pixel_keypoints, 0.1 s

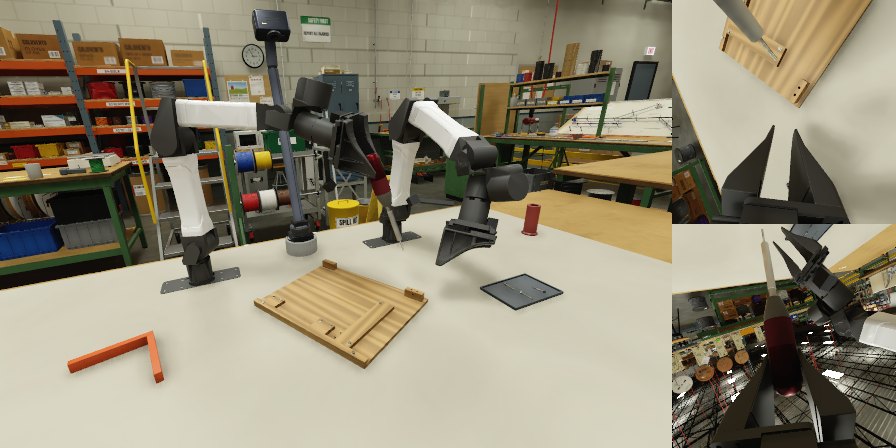R 80 -108 628, 83 39 -39, 54 -43 72, 35. L 226 79 669, -28 96 -9, 32 18 93, 24. Camera 1161, -5 -94 -33

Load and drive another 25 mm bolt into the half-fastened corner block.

R509394491550436501559427489 L628482491620561504617561509
